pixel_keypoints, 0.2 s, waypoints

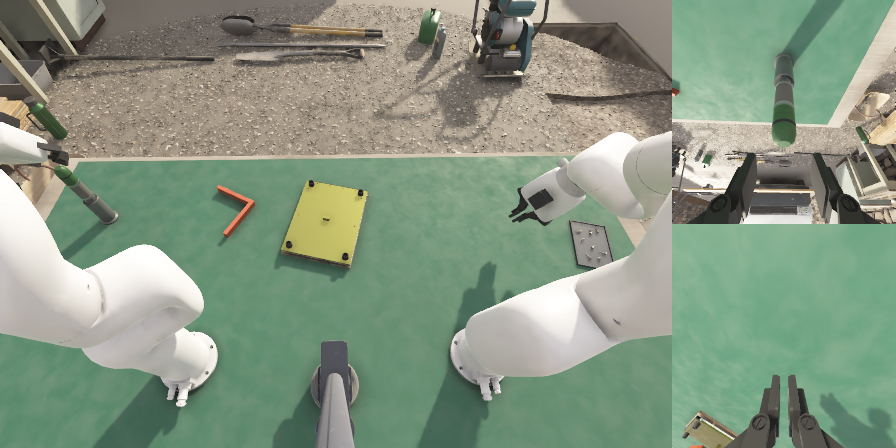R 482 -27 852, -24 43 87, 44 85 -30, 8. L -664 -151 747, -3 9 100, -100 6 -4, 55. Camera 795, 0 -55 -84

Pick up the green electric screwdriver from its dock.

R746455491699481494706499489 L158373500
